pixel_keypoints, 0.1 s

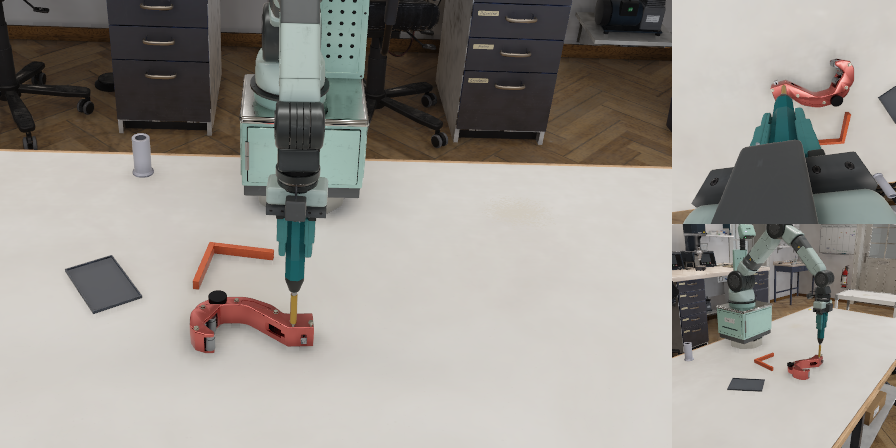R -66 37 1508, -5 83 55, -100 -6 0, 32. Camera 1091, 5 -83 -56

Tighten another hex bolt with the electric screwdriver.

R461441501466534501453533501
